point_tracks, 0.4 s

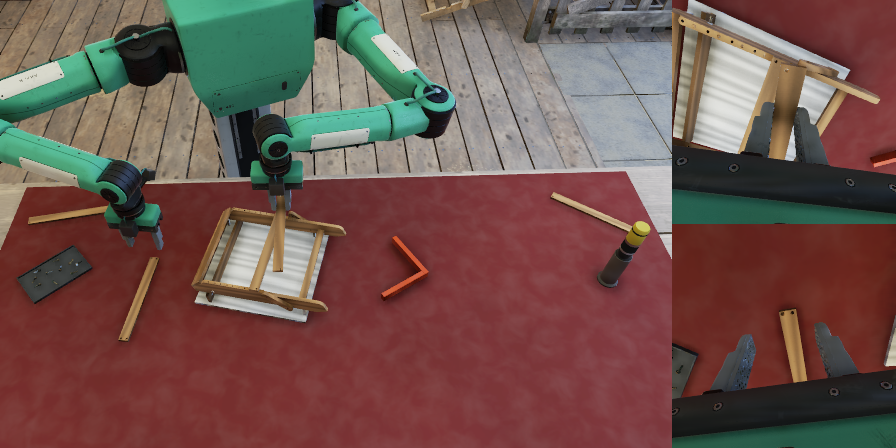R -454 44 1336, -1 63 78, 99 9 -6, 60. L -128 -46 1307, 0 63 77, 100 -1 1, 21. Base. Camera 1136, 1 -64 -77
0: (130.1, 208.5, 1.243)
1: (127.5, 239.9, 1.338)
2: (160.3, 243.0, 1.333)
10: (275.5, 166.5, 1.215)
11: (288.7, 203.0, 1.308)
12: (270.9, 203.3, 1.307)
base: (0.000, 0.000, 0.000)

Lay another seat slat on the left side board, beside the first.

0: (130.2, 208.5, 1.243)
1: (127.6, 239.9, 1.338)
2: (160.4, 243.0, 1.333)
10: (254.9, 180.1, 1.238)
11: (267.8, 216.5, 1.329)
12: (252.6, 214.2, 1.333)
